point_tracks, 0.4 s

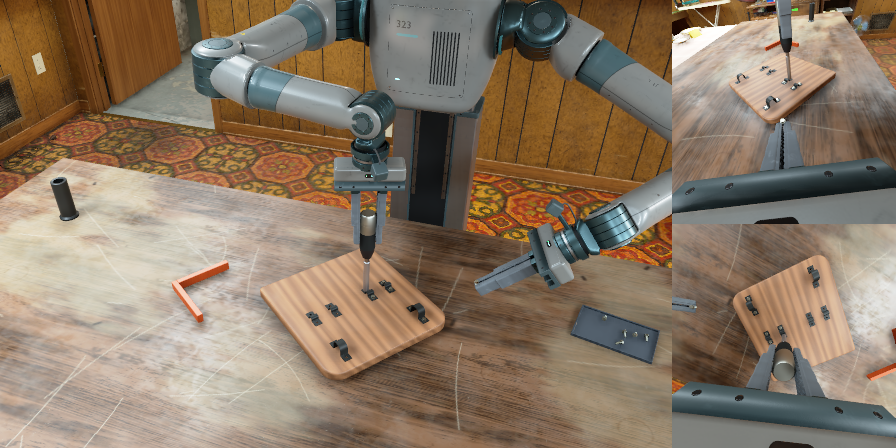R 62 24 1179, 1 82 58, -100 0 1, 31. L 290 123 1184, -79 46 40, 8 -57 81, 3. Base. Camera 857, -1 -82 -57
0: (368.1, 183.0, 1.110)
1: (379.6, 235.1, 1.179)
2: (353.5, 235.1, 1.179)
10: (538.1, 258.8, 1.136)
11: (481.1, 281.3, 1.194)
12: (482.4, 288.9, 1.175)
base: (0.000, 0.000, 0.000)

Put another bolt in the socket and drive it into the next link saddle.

0: (368.0, 162.4, 1.087)
1: (377.4, 216.8, 1.155)
2: (355.6, 216.9, 1.156)
10: (538.2, 258.4, 1.136)
11: (481.2, 281.3, 1.193)
12: (482.4, 288.1, 1.176)
